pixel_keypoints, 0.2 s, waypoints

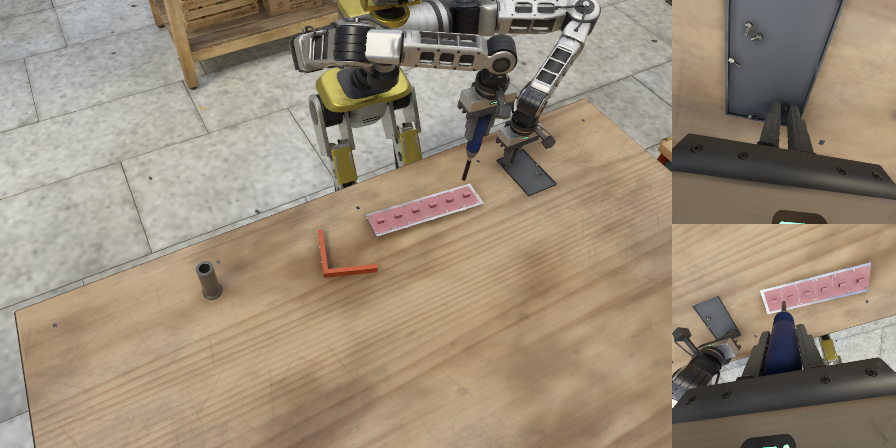R 324 -210 1225, 0 60 80, -94 28 -21, 32. L 491 -183 1515, -1 60 80, -90 35 -27, 11. Base. Camera 1876, 0 -60 -80

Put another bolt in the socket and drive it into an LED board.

R651299499643360497635363502 L684353496668402496676397496
